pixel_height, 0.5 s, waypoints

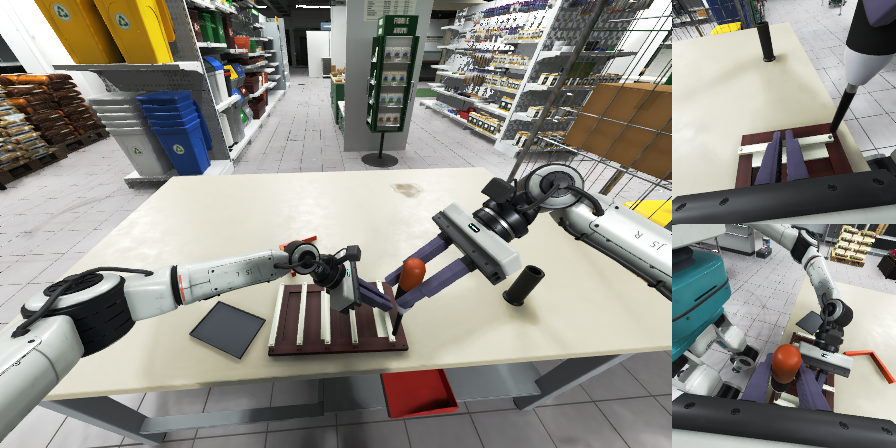R 109 328 236, -73 65 -18, -24 0 97, 35. L 123 499 320, 75 67 3, 4 0 -100, 8. Base. Head -4 38. Camera 537, 0 61 79, 100 0 0

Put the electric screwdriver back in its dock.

R399287214500500500490 L384302037500500500501 B500500500 E494500
